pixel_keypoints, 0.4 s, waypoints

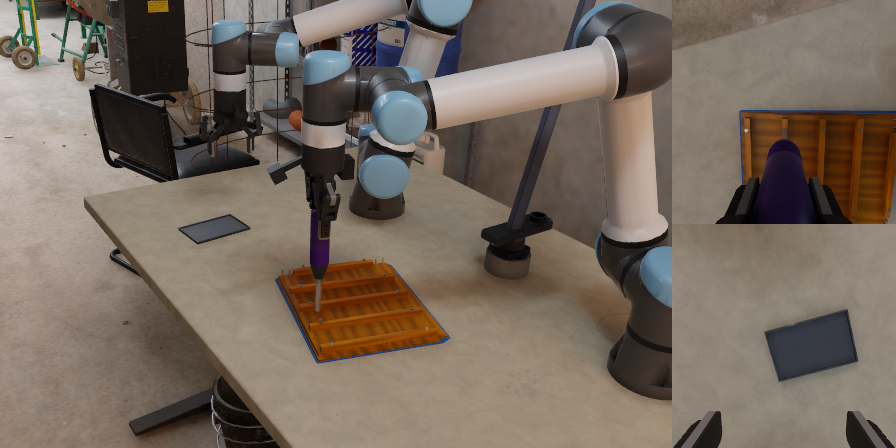R -250 -178 1733, -4 90 42, -92 14 -38, 84. L -28 -4 1294, -4 91 42, -32 -41 85, 36. Camera 1547, 4 -90 -43

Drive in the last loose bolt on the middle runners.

R394314500 L488406504482492501489509507
